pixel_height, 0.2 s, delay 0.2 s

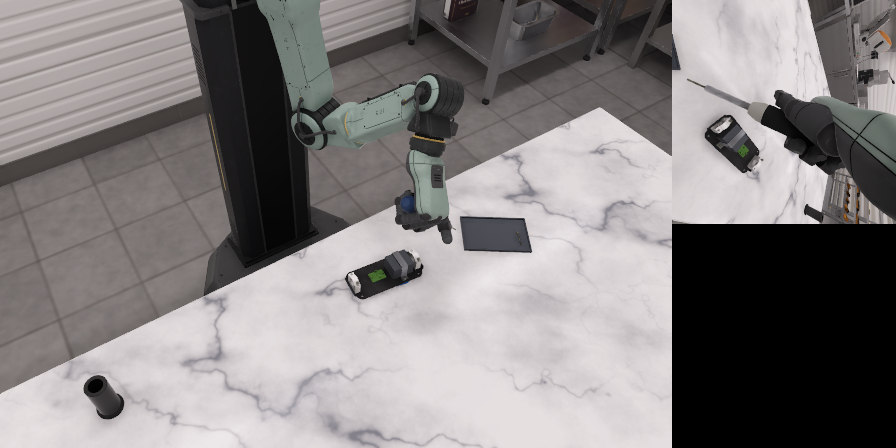R 121 840 695, -55 83 -8, 43 20 -88, 0, tips 80 114 95, 28 38 84, 6 37 69, -16 38 60. Camera 996, 0 76 65, 100 0 0

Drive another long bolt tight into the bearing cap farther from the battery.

R373218196482507528500t499500501i500500496m500503500r500503498
